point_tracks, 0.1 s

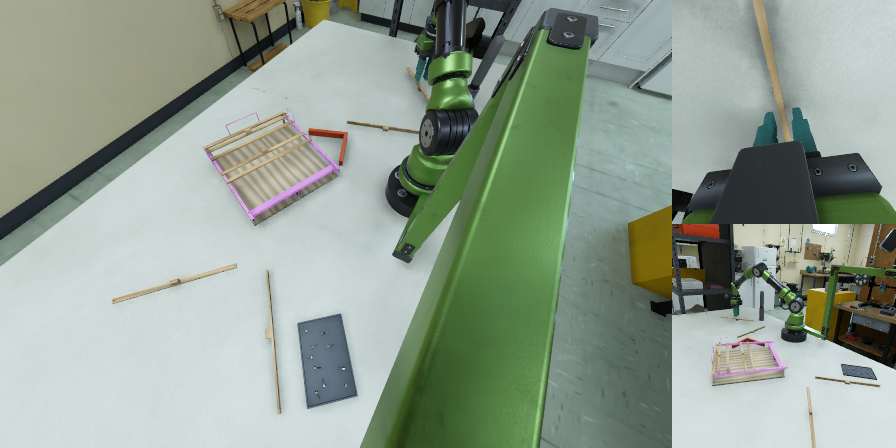R 323 -555 840, -1 49 87, -98 18 -11, 24. Camera 528, 0 -47 -88
0: (433.8, 36.1, 0.735)
1: (426.7, 74.4, 0.842)
2: (415.8, 75.7, 0.837)

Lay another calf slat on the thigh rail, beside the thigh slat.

0: (433.3, 39.0, 0.740)
1: (426.4, 76.5, 0.848)
2: (415.5, 77.9, 0.843)
